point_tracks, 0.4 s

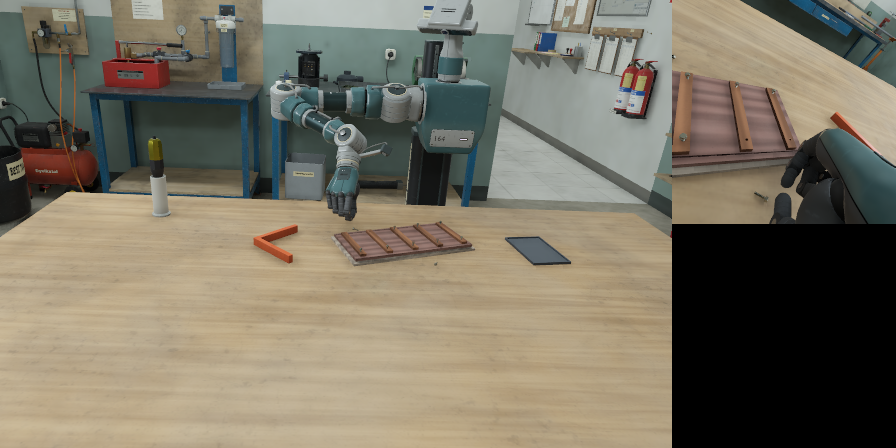R 39 -9 1330, 8 96 28, -29 29 -91, 0, tips 17 36 106, 19 58 108, 6 43 74, -10 40 66, -22 39 59. Base. Camera 527, 4 -92 -38
0: (346.5, 174.4, 1.297)
1: (350.9, 218.4, 1.339)
2: (348.8, 220.6, 1.321)
3: (0.017, 0.036, 0.106)
4: (0.019, 0.058, 0.108)
5: (0.006, 0.043, 0.074)
6: (-0.010, 0.040, 0.066)
7: (-0.022, 0.039, 0.059)
base: (0.000, 0.000, 0.000)

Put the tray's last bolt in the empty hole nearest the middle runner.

0: (346.7, 179.9, 1.303)
1: (351.4, 223.4, 1.345)
2: (349.0, 225.6, 1.327)
4: (0.018, 0.058, 0.107)
7: (-0.021, 0.039, 0.059)
